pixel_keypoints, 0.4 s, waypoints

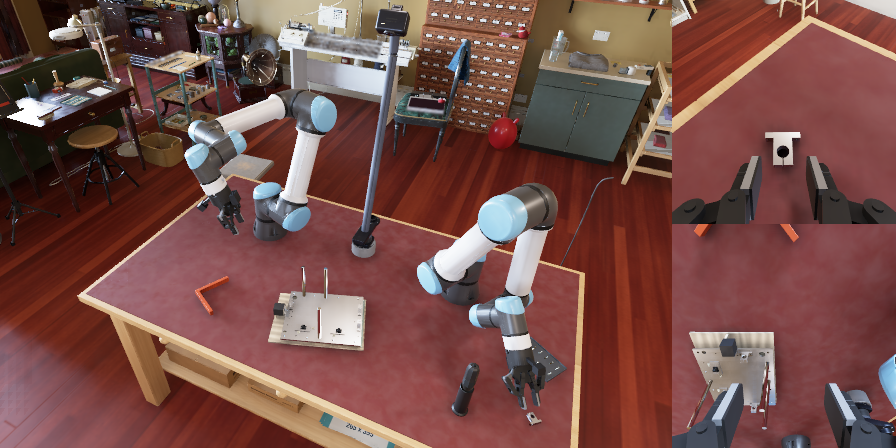R -340 -1 1550, 32 77 55, 9 -61 79, 62. L 565 513 1324, 17 98 -11, -97 14 -21, 35. Camera 1252, 2 -79 -61

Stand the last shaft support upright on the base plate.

R385456500 L684712496685778497701771497
